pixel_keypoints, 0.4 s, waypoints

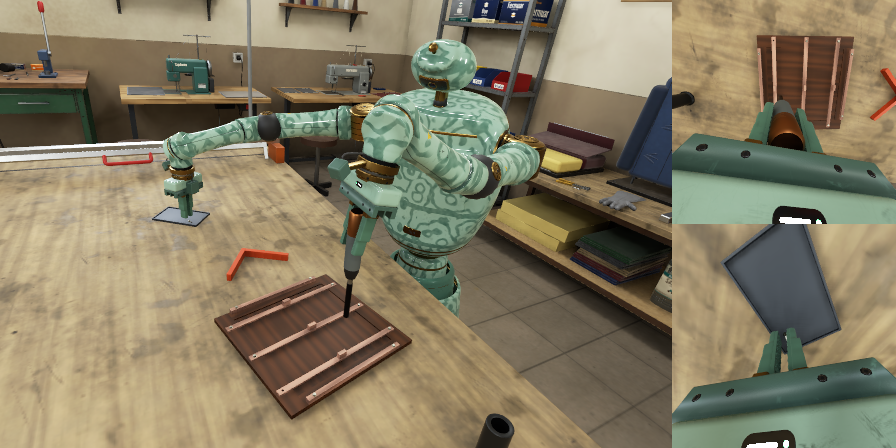R -466 -34 1240, -8 89 45, 43 -38 82, 10. L 29 33 692, -27 90 35, -45 -44 78, 30. Base. Camera 598, 8 -89 -45

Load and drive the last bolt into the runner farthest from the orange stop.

R348429501347486501354481501 L536430500513522483519530517
